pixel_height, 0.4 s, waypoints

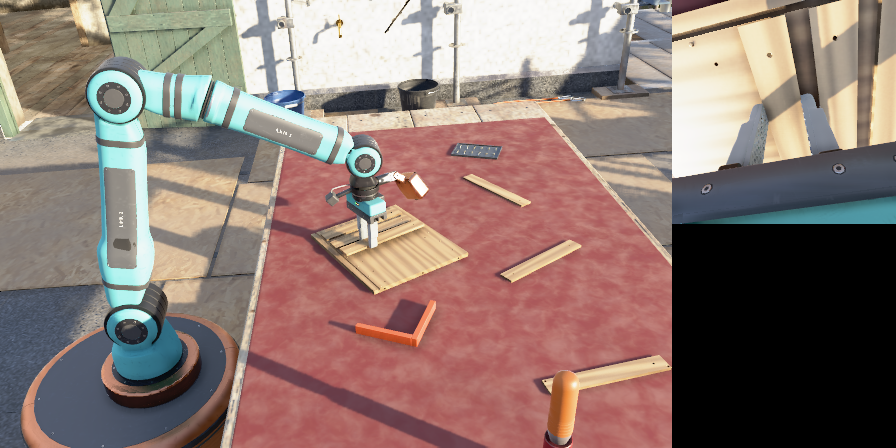R 15 800 1322, 0 100 -1, -50 1 87, 33. Base. Camera 832, -4 49 87, 100 8 0

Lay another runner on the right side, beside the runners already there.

R367241024500500500491
